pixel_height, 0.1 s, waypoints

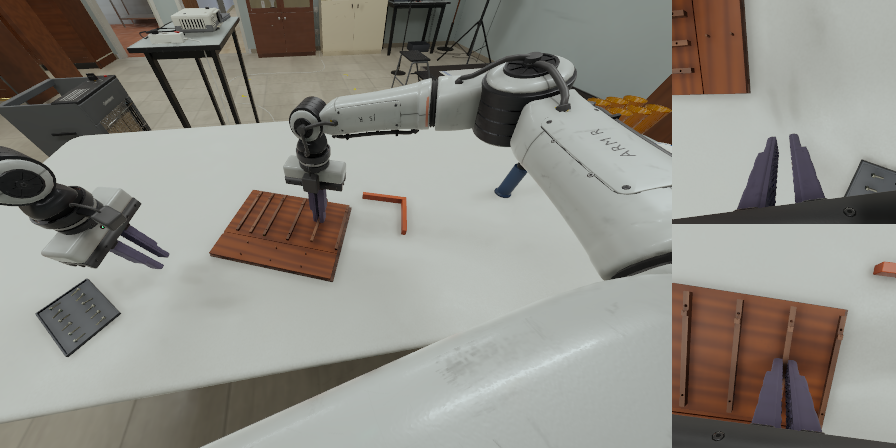R -44 447 401, 1 100 -1, 98 -1 -22, 6. L -391 426 256, 3 99 15, -11 15 -98, 15. Base. Head -20 50. Camera 487, 0 77 64, 100 0 0

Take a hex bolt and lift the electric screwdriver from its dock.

R318217035500501501495 L141267060496475497503 B500500500 E501501
